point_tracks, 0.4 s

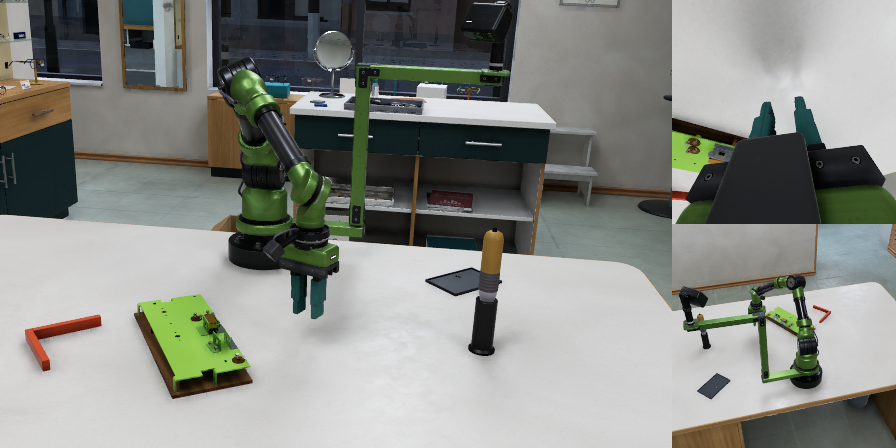R -50 150 1285, -3 95 31, 86 18 -48, 27. Camera 612, 4 -95 -31
0: (308.7, 243.7, 1.248)
1: (296.3, 303.7, 1.296)
2: (318.4, 310.1, 1.274)

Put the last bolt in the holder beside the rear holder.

0: (352.0, 238.5, 1.297)
1: (337.2, 297.9, 1.339)
2: (361.7, 301.4, 1.327)
